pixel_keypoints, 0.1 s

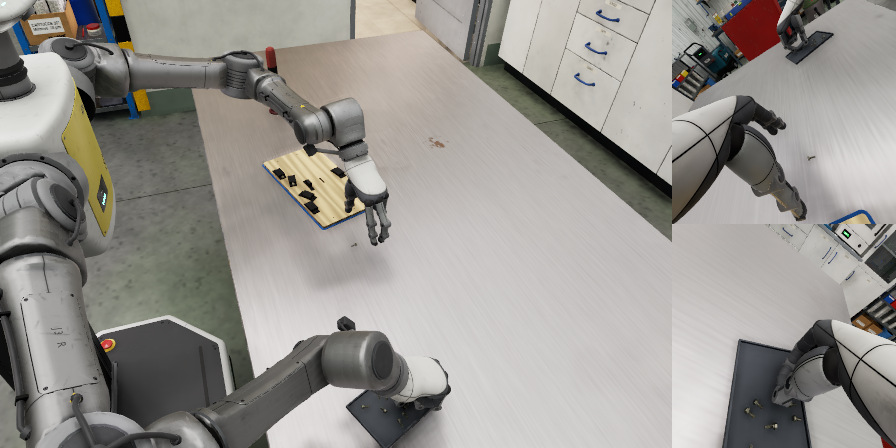R 131 299 842, -1 71 70, 97 -17 19, 0, tips 19 46 122, 20 55 124, 7 47 74, -11 44 66. L 57 -2 1099, -3 76 65, -57 -55 61, 103, tips 9 9 133, 25 -109 136, 7 -110 136, -11 -43 71. Base. Camera 794, 0 -74 -67

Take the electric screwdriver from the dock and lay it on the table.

R585706501570763501581758501t500504499i501496498m500500501r500500500 L528432500507475502542522498t500501500i500497499m501498500r500500500
